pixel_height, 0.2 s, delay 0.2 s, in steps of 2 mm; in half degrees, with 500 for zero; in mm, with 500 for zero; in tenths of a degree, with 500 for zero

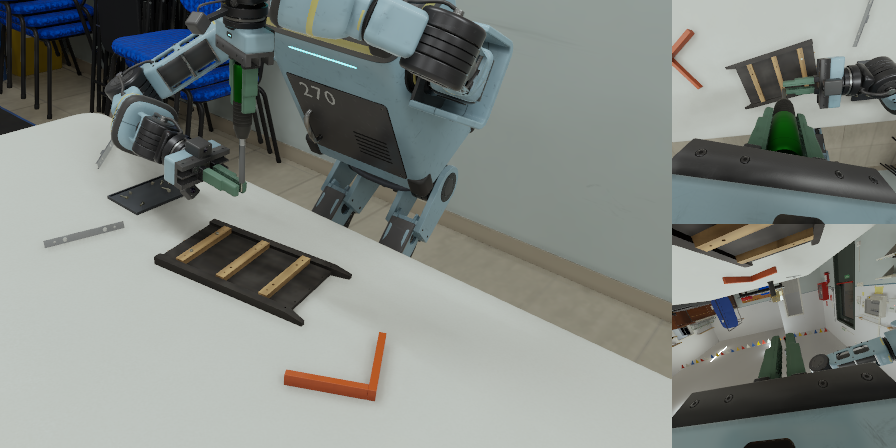R -127 552 1059, 78 9 -62, 62 0 79, 8. L -116 396 1054, 0 100 0, -52 0 85, 31. Base. Camera 1461, 4 50 87, 100 -8 0

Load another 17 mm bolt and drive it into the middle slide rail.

R212167460512500508501 L242101532500500500469
